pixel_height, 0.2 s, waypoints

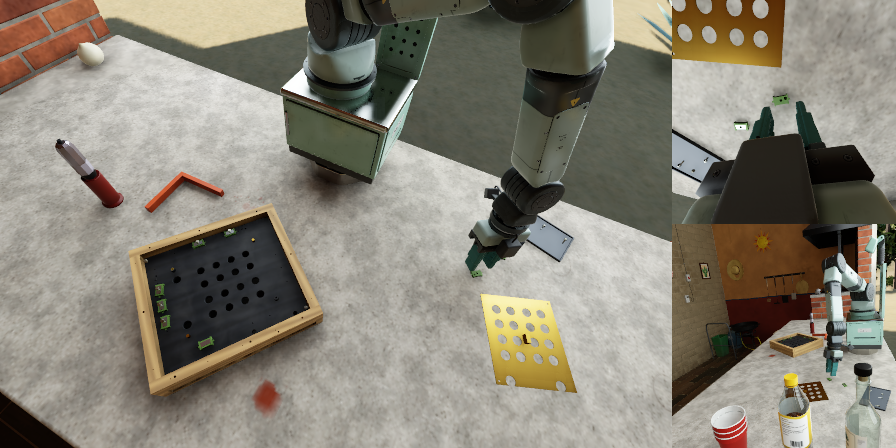R 367 602 302, 2 99 -16, -99 -1 -17, 34. Camera 644, 5 84 54, 100 -6 0

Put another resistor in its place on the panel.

R480263036499500500500
